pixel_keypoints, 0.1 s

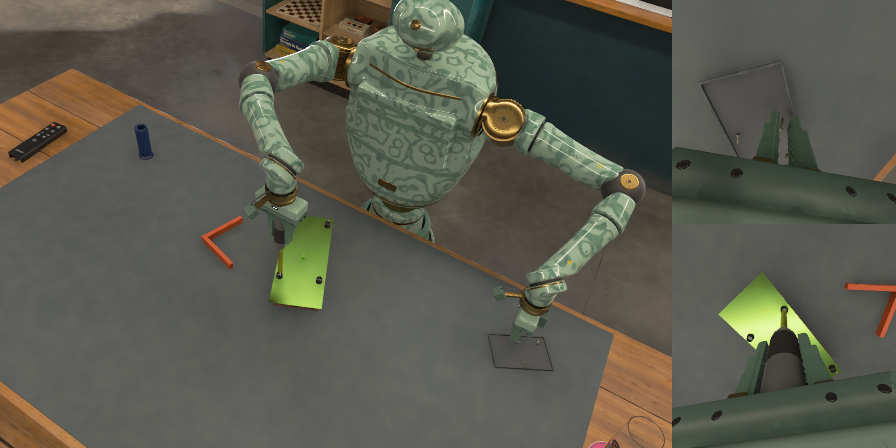R -128 24 1278, -8 69 72, -85 -42 31, 33. L 452 275 1386, -9 69 71, 46 -61 65, 11. Base. Camera 1930, 9 -69 -71

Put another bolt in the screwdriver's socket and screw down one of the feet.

R444457498452519499436506497 L694620500
